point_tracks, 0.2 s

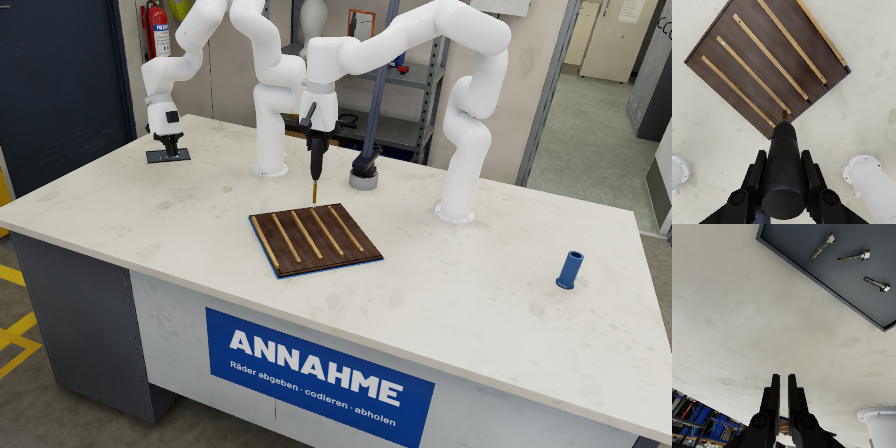R -555 -254 1711, 17 97 18, 60 -25 76, 8. L -52 -230 1434, -6 86 51, -93 -23 27, 35. Camera 805, 7 -85 -52
0: (162.5, 112.0, 1.690)
1: (167.2, 148.3, 1.701)
2: (174.2, 147.2, 1.722)
10: (318.8, 100.2, 1.372)
11: (307.9, 140.0, 1.441)
12: (325.7, 143.7, 1.426)

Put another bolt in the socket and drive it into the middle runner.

0: (159.0, 108.6, 1.712)
1: (160.4, 144.7, 1.726)
2: (168.8, 143.9, 1.742)
10: (318.9, 99.8, 1.372)
11: (313.5, 140.8, 1.436)
12: (320.1, 142.1, 1.430)
